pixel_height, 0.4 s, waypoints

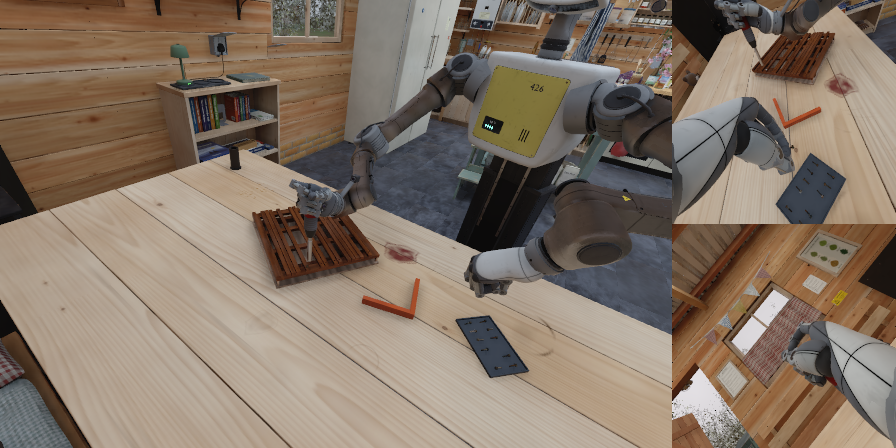R 7 335 545, 24 -28 -93, -92 -38 -12, 0, tips 25 81 121, 25 87 105, 6 49 81, -12 41 76. L 356 451 443, 25 96 16, 93 -19 -30, 0, tips 19 -45 122, 20 -57 123, 7 -48 69, -11 -46 61. Base. Camera 605, 5 57 82, 100 -9 0

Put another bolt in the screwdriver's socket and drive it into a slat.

R326187312484484480501t503515488i500493499m500500496r499501496 L474273190512451515501t500496499i501504498m500500501r500500500 B500500500
